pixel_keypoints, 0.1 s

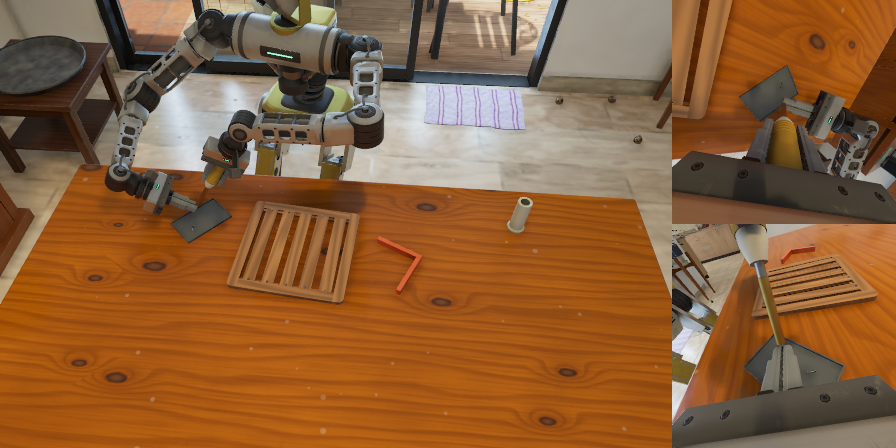R -402 -50 1488, 87 36 33, -7 77 -64, 2. L -324 -120 1394, -50 53 68, -86 -30 -40, 31. Base. Camera 1171, 0 -64 -77

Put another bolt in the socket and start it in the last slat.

R315447499358469497357475501 L392389502369428503383436500 B500500500
